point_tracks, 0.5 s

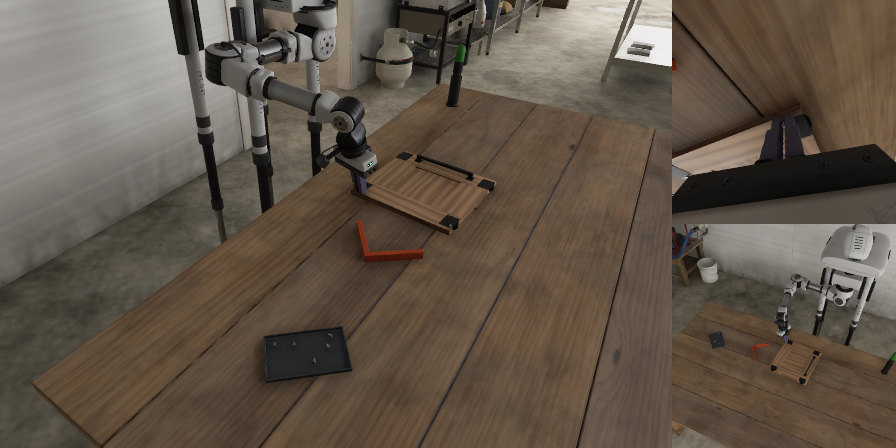R 64 -97 1197, 17 68 71, -65 -46 60, 5. Base. Camera 672, 0 -80 -60
0: (352.7, 149.9, 1.111)
1: (362.7, 188.2, 1.189)
2: (356.2, 184.3, 1.204)
base: (0.000, 0.000, 0.000)

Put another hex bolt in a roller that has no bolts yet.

0: (350.4, 148.4, 1.122)
1: (361.0, 188.8, 1.190)
2: (358.0, 184.2, 1.208)
